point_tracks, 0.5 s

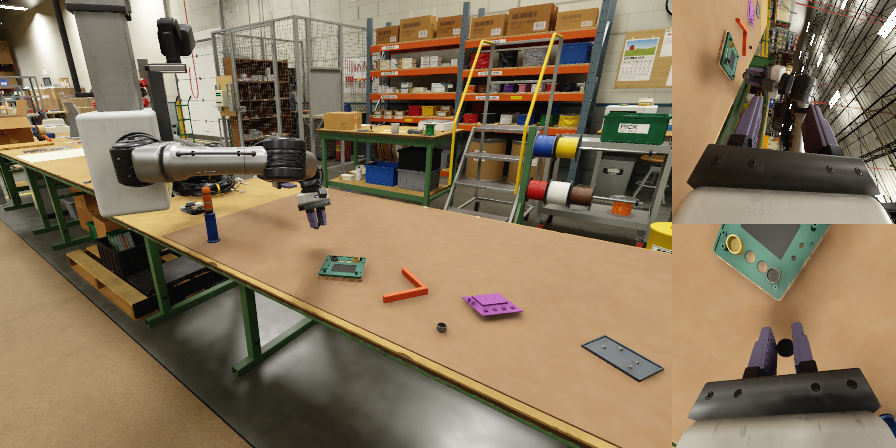R -59 -4 1205, 19 98 10, -83 22 -52, 22. L -175 -176 1416, 65 24 -72, -3 -94 -35, 50. Base. Camera 537, -2 -94 -35
0: (309.7, 185.9, 1.193)
1: (322.4, 220.5, 1.216)
2: (311.7, 223.2, 1.194)
10: (273.2, 172.8, 1.501)
11: (289.0, 168.4, 1.403)
12: (290.4, 186.2, 1.428)
base: (0.000, 0.000, 0.000)

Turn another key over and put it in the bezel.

0: (313.2, 198.3, 1.187)
1: (333.7, 229.4, 1.190)
2: (326.4, 232.7, 1.166)
10: (273.2, 172.9, 1.502)
11: (289.0, 168.5, 1.403)
12: (290.4, 186.3, 1.428)
